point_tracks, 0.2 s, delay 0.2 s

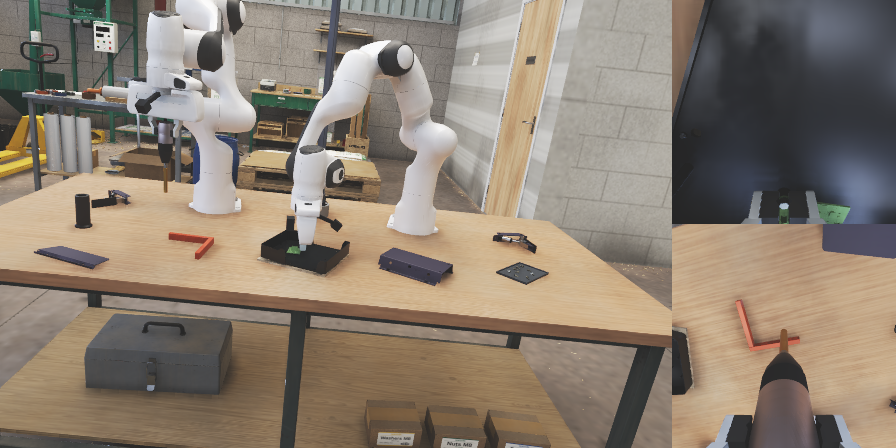R -438 -239 1273, -11 95 30, -96 -17 21, 37. L -97 61 1445, -10 95 30, 12 31 -94, 5. Camera 527, 10 -95 -30
0: (164.6, 81.8, 1.238)
1: (174.3, 131.5, 1.267)
2: (154.5, 128.6, 1.279)
10: (305.3, 204.2, 1.409)
11: (302.0, 245.3, 1.433)
12: (301.5, 242.3, 1.457)

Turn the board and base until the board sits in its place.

0: (164.6, 81.3, 1.238)
1: (172.6, 130.8, 1.268)
2: (156.2, 128.4, 1.278)
10: (305.4, 204.2, 1.409)
11: (302.9, 245.3, 1.434)
12: (300.6, 242.2, 1.456)
